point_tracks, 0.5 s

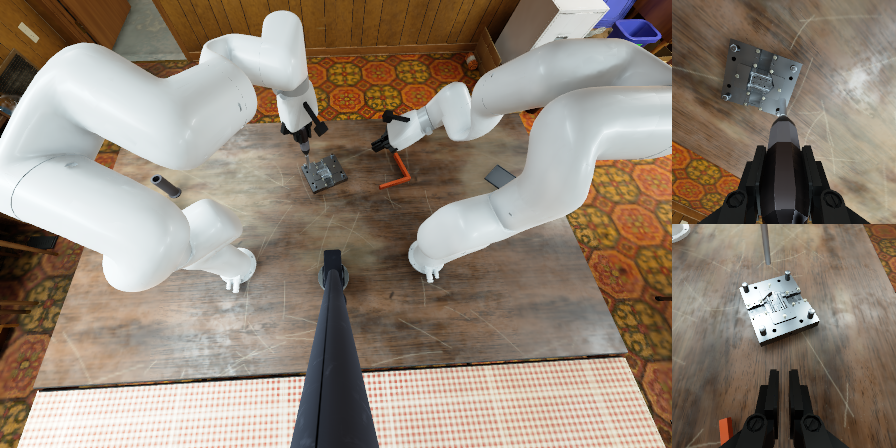R 152 -277 786, -76 27 59, -5 -93 36, 8. L -102 -275 673, 0 36 93, -72 64 -25, 29. Camera 782, 0 -36 -93
0: (411.3, 126.2, 0.716)
1: (378.8, 147.2, 0.781)
2: (377.9, 140.8, 0.791)
10: (294.5, 95.9, 0.561)
11: (294.9, 135.9, 0.667)
12: (307.3, 127.2, 0.679)

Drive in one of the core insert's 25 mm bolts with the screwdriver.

0: (411.4, 126.2, 0.716)
1: (378.9, 147.3, 0.781)
2: (377.9, 140.6, 0.791)
10: (300.5, 104.1, 0.580)
11: (303.5, 138.9, 0.690)
12: (308.5, 135.3, 0.695)
